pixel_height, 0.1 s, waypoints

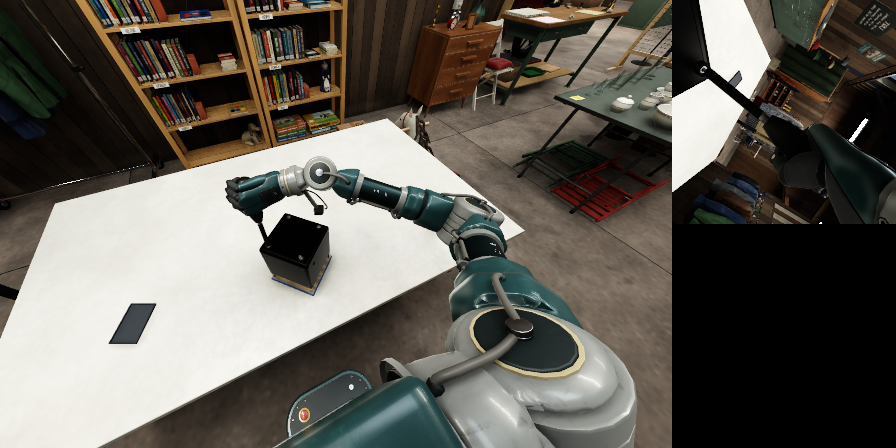R -245 372 382, -85 20 49, -49 5 -87, 0, tips 37 65 102, 20 35 72, 6 34 71, -9 29 68, -20 28 66. Base. Head -25 52. Camera 715, 0 79 61, 100 0 0

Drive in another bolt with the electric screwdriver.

R231197341511500503500t497507495i502507482m500510481r499512481l499511481 B500500500 E499500
